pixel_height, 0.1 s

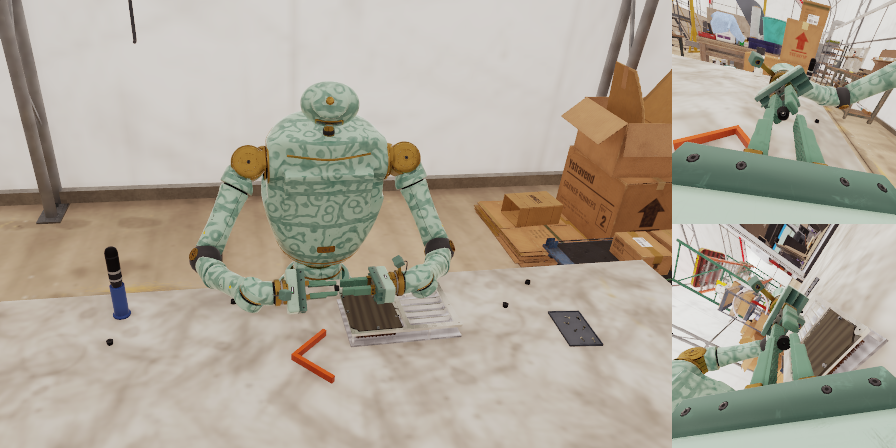R 28 868 1202, 98 0 19, 13 71 -69, 16. L 64 868 1210, -98 0 -19, -19 1 98, 26. Base. Camera 1013, 2 49 87, 100 -4 0

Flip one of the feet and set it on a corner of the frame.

R331288145500500500484 L344287144 B500500500
